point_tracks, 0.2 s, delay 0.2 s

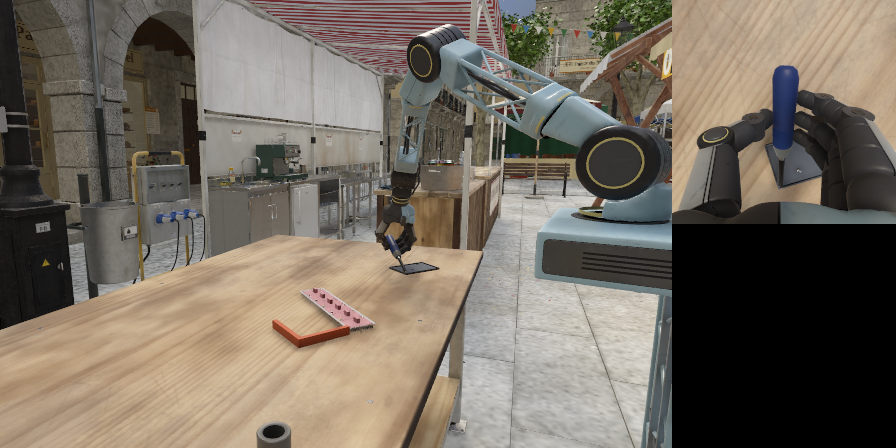R 211 75 1642, -6 85 53, 99 -4 17, 25, tips 0 -25 175, 30 23 178, 0 23 177, -30 23 177. Base. Camera 1177, 0 -99 -16
0: (397.0, 215.4, 1.579)
1: (386.7, 243.8, 1.638)
2: (398.6, 243.3, 1.646)
3: (0.000, -0.025, 0.175)
4: (0.030, 0.023, 0.178)
5: (0.000, 0.023, 0.177)
6: (-0.030, 0.023, 0.177)
base: (0.000, 0.000, 0.000)

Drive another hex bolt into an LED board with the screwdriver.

0: (397.3, 216.2, 1.575)
1: (388.9, 244.6, 1.635)
2: (396.9, 244.2, 1.640)
3: (0.000, -0.001, 0.165)
4: (0.030, 0.010, 0.173)
5: (0.000, 0.011, 0.173)
6: (-0.030, 0.008, 0.173)
